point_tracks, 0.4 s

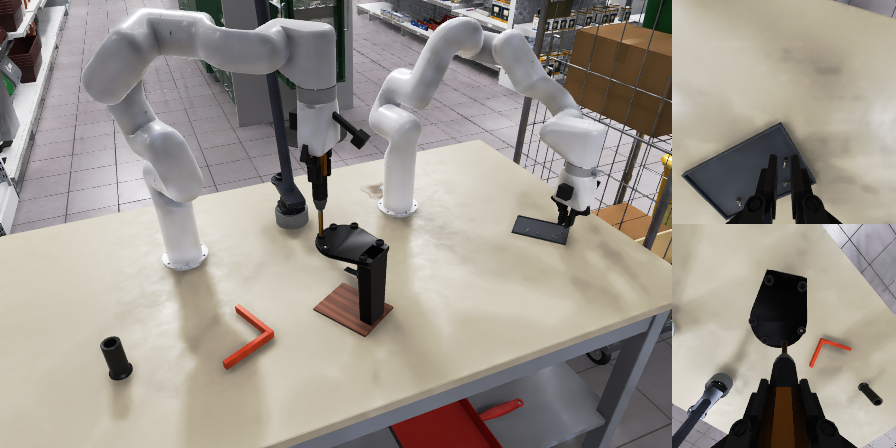R -34 -115 1054, 1 83 55, -45 50 -74, 30. L 654 -17 1448, 2 83 55, 56 45 -70, 13. Camera 856, -3 -83 -55
0: (316.4, 111.7, 0.988)
1: (324.0, 162.2, 1.073)
2: (312.4, 172.3, 1.035)
10: (575.7, 179.8, 1.381)
11: (570.6, 219.6, 1.436)
12: (560.5, 214.5, 1.459)

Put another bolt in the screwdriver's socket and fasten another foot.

0: (315.4, 113.7, 0.991)
1: (322.4, 164.7, 1.073)
2: (313.2, 172.9, 1.043)
